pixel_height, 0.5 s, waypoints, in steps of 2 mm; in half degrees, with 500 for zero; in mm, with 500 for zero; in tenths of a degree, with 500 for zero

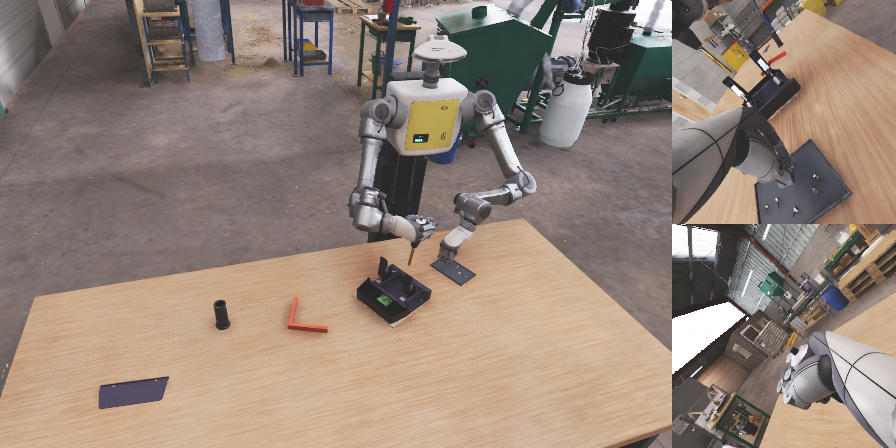R 358 820 1164, 91 5 41, 41 0 -91, 0, tips 22 61 116, 21 38 77, 6 37 76, -10 33 70. L 466 1089 1292, 1 100 -6, 80 2 59, 0, tips 19 -45 122, 20 -57 123, 7 -49 68, -11 -47 60. Base. Camera 1892, 2 58 81, 100 -4 0

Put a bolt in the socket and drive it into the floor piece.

R436221537500500501500t501508496i501509485m500510487r500511487 L449255425439503463500t500496498i501504498m500500500r500501500 B500500500
